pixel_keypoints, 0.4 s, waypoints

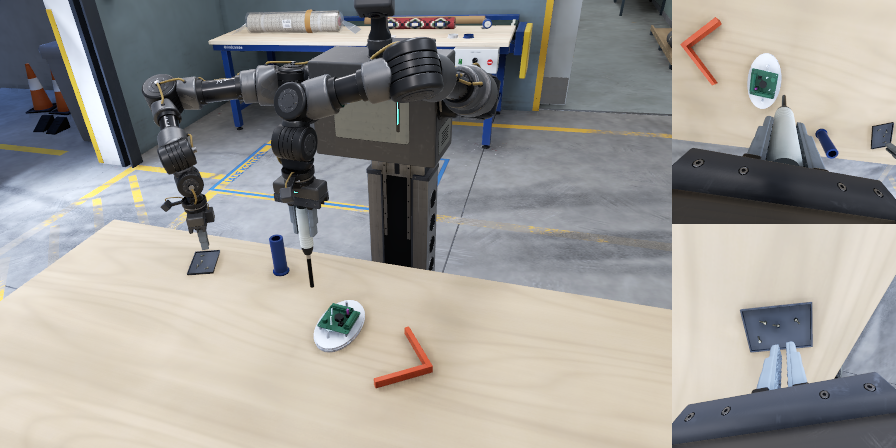R -387 59 1497, 8 85 52, -14 -51 85, 9. L -69 11 1138, 7 85 52, -90 -17 40, 30. Base. Camera 865, -7 -85 -52

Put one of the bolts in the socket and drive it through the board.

R357480495362538493369528496 L463434500461503498476508502 B500500500
